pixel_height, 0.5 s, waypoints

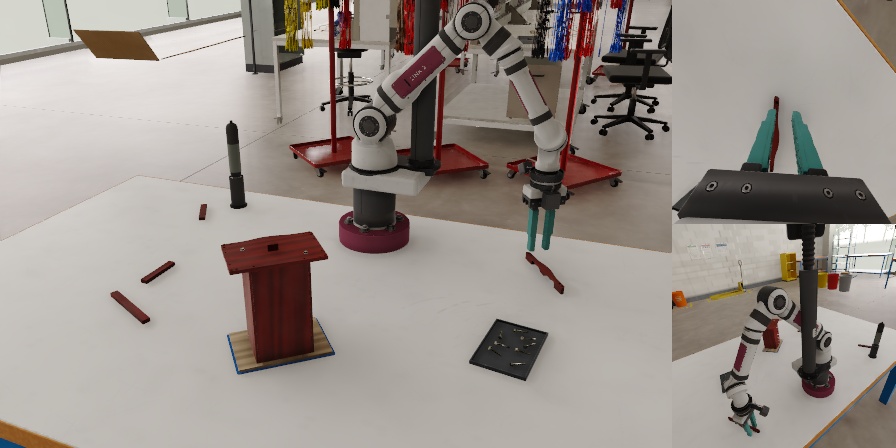R 433 607 1218, 1 100 0, 99 -1 17, 23. Camera 649, -1 41 91, 100 2 0

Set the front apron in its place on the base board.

R529254016500500501498
